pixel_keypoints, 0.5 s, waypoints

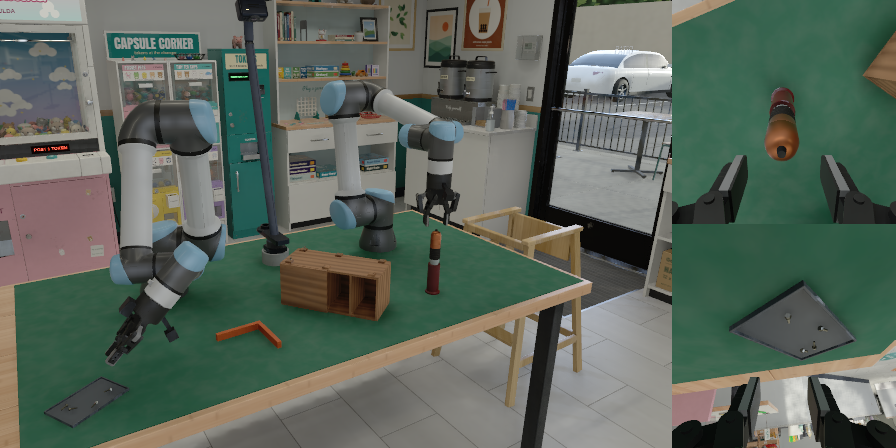R -506 293 1211, -61 79 -11, 41 18 -90, 36. L 313 -16 1645, -1 95 31, -98 5 -18, 55. Camera 758, 0 -95 -32

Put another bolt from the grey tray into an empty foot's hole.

R317662509277712501282731505 L601435500587492500610490500
